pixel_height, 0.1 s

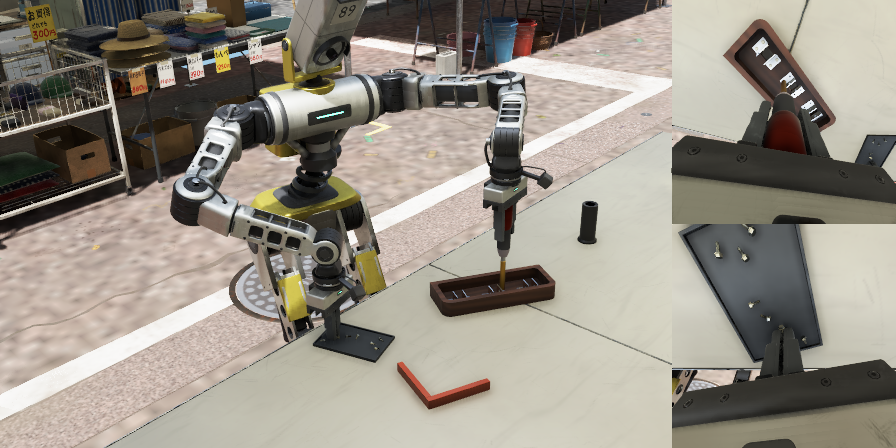R -63 915 1359, 0 100 0, -55 0 -83, 2. L 325 763 1493, 1 100 -1, -65 0 -76, 35. Base. Camera 930, -3 43 90, 100 6 0

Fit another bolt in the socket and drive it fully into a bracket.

R332332015500500500502 L503231167500500500490 B500500500
